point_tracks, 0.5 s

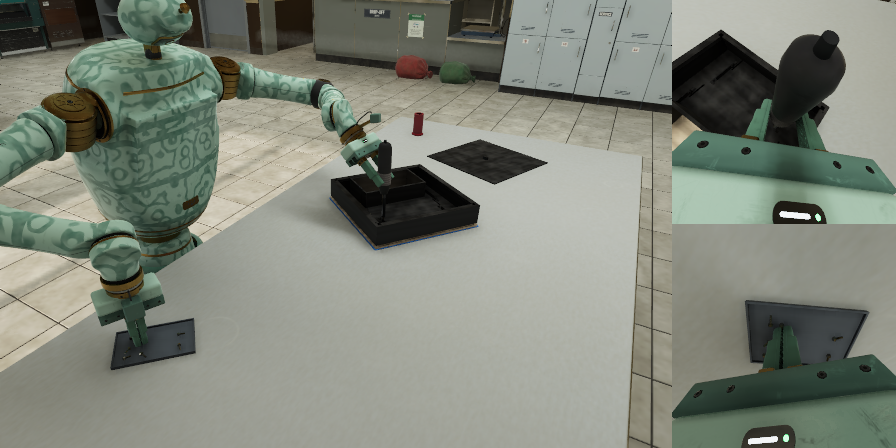R -375 218 889, 0 87 50, 82 -29 49, 2. L 125 -118 1213, 58 81 -8, -65 40 -65, 35. Base. Camera 1407, 0 -87 -50
0: (124.5, 286.7, 0.829)
1: (133.0, 339.1, 0.883)
2: (144.7, 334.5, 0.894)
10: (356.0, 141.1, 1.223)
11: (376.7, 181.2, 1.196)
12: (388.9, 174.1, 1.231)
base: (0.000, 0.000, 0.000)

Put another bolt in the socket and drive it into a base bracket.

0: (124.7, 287.3, 0.830)
1: (133.7, 339.5, 0.885)
2: (144.4, 335.2, 0.894)
10: (356.9, 141.1, 1.224)
11: (378.4, 180.7, 1.199)
12: (388.6, 174.9, 1.228)
